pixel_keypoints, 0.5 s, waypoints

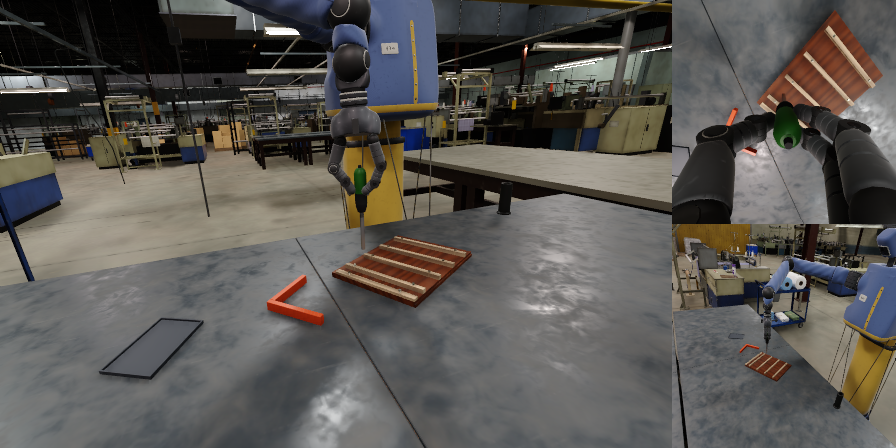R 55 -90 751, 9 94 33, 99 -7 -8, 16, tips 0 -20 176, 15 21 178, -15 14 177. Base. Camera 374, -6 -95 -31

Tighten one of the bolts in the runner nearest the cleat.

R509381475509461476518460477t500524489i500476490m500486494 B500501500
